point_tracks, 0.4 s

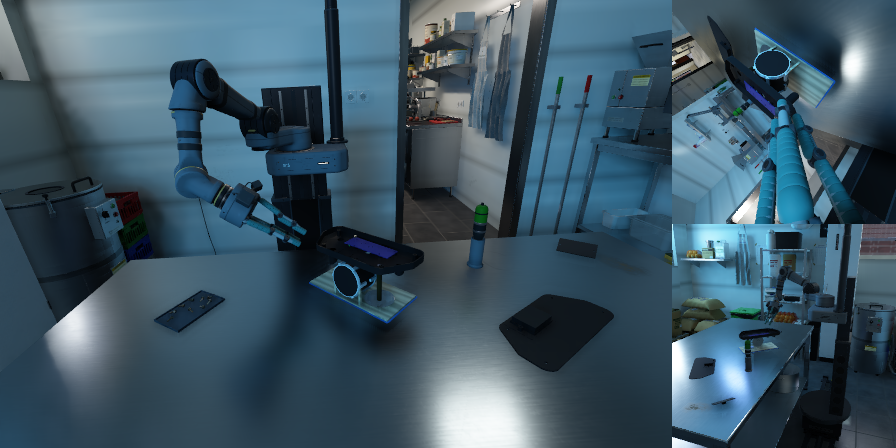R -103 35 854, 84 49 22, -51 86 6, 26. Base. Camera 512, -5 -93 -37
0: (255.8, 213.9, 0.828)
1: (300.8, 228.9, 0.853)
2: (292.0, 243.7, 0.856)
base: (0.000, 0.000, 0.000)

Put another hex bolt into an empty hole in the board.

0: (226.9, 218.6, 0.801)
1: (272.5, 239.6, 0.844)
2: (251.9, 261.2, 0.830)
